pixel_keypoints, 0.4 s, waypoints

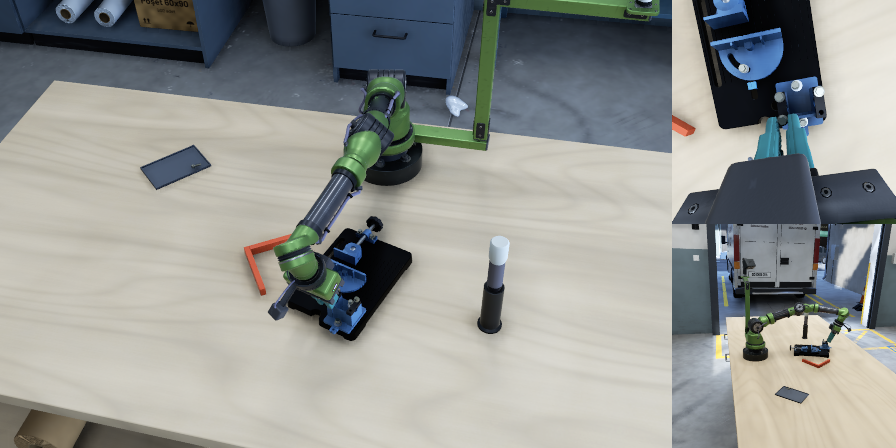R -17 142 1567, 24 42 87, 85 34 -40, 11. Camera 1287, -5 -71 -70

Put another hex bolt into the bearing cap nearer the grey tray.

R472577500485606499494612502
